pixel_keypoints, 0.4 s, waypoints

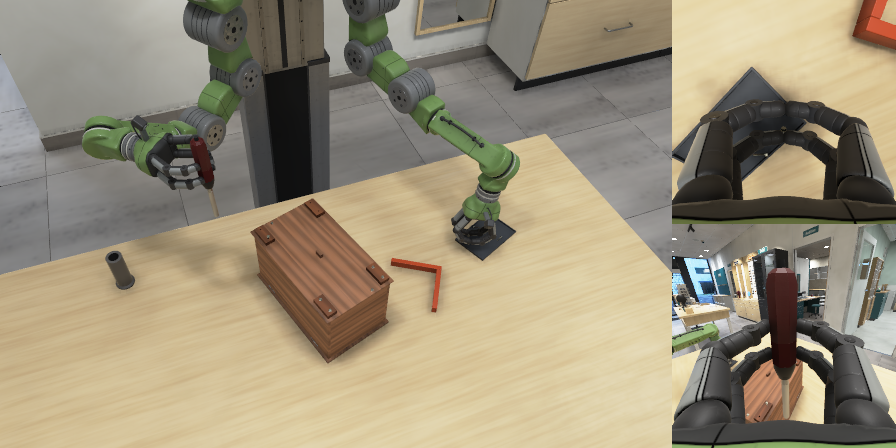R -266 -113 1135, 90 28 -33, -42 71 -57, 23, tips 19 -20 145, 18 19 145, -18 19 145, -18 -20 145. L 359 43 1552, -15 76 63, -99 -13 -8, 0, tips 18 7 130, 18 -6 129, -18 -7 130, -18 7 130. Base. Camera 1988, 0 -65 -76

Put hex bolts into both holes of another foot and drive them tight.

R318392500370406496362420503t500522490i499466482m499466482r499534482 L608448442591501447598504445t500499499i500501499m500502499r500498499 B500500500
